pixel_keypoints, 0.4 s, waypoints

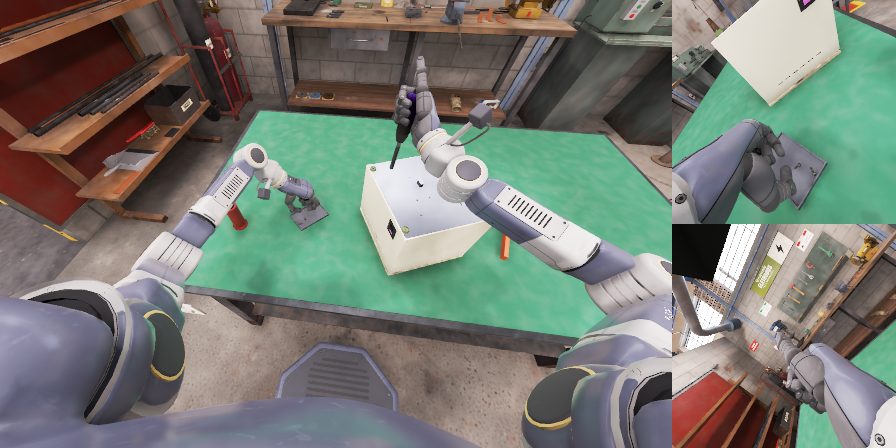R 101 -271 463, -87 -47 13, 48 -79 39, 0, tips 65 95 80, 22 35 63, 6 31 58, -11 28 52, -28 41 70. L -106 -42 748, 2 65 76, -98 14 -10, 6, tips 18 -32 106, 18 -62 108, 6 -43 74, -10 -40 66, -21 -39 59. Base. Camera 1381, 0 -58 -82

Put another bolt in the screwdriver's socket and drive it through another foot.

R601337498545307499549299499t499500500i500501498m500502500r500501499l500500499 L462441508463484506472481508t500500500i501501500m500500500r500500500l500500500 B500500500
